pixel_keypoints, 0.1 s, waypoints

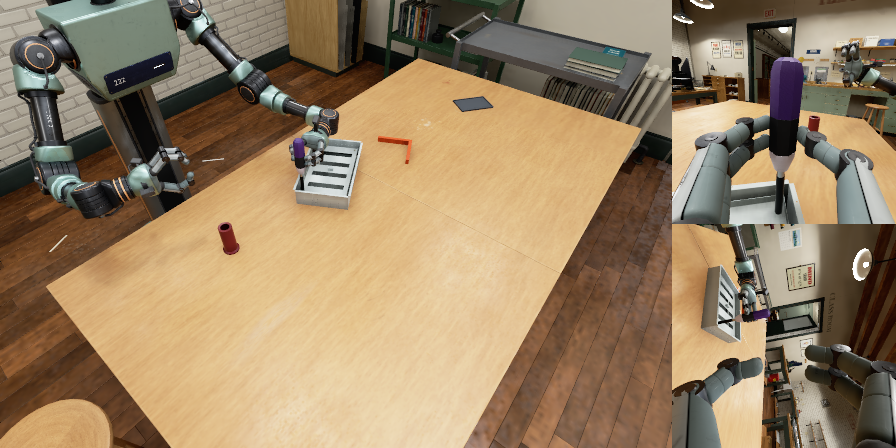R -366 -147 978, 87 -39 31, 2 -59 -81, 40, tips 0 -29 129, 12 28 131, -12 28 131. L -107 -199 1180, -35 65 -67, -94 -25 24, 24, tips 0 20 145, 12 -21 146, -12 -21 146. Base. Camera 877, -1 -69 -72

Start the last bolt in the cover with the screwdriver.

R307437500359426503351398497t500500501i500500500m500500500 L479372500460400499469403502t500477490i500518493m500518493 B500500500
